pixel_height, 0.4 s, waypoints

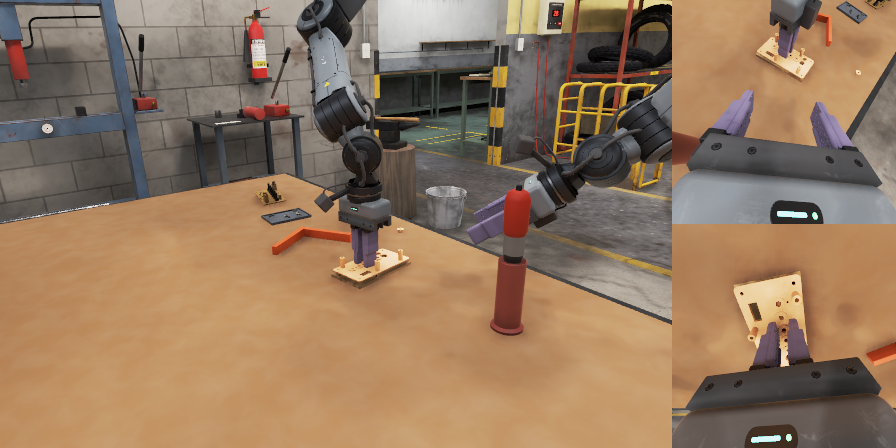R 41 373 845, 0 100 0, -67 0 74, 15. L 239 285 767, -76 57 32, 39 0 92, 80. Base. Camera 400, -1 33 94, 100 4 0

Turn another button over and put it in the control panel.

R364257027500500500505 L480224115 B500500500
